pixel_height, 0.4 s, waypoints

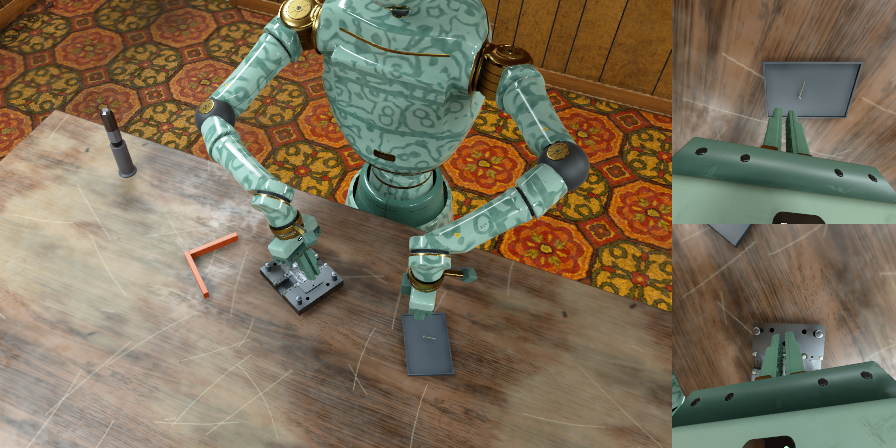R -73 1200 847, 35 91 -24, -59 1 -81, 6. L 156 1214 752, -1 100 1, -20 0 -98, 7. Base. Camera 1279, -1 77 63, 100 2 0

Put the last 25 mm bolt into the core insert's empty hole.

R311272074500500500494 L430326048491500461501 B500500500
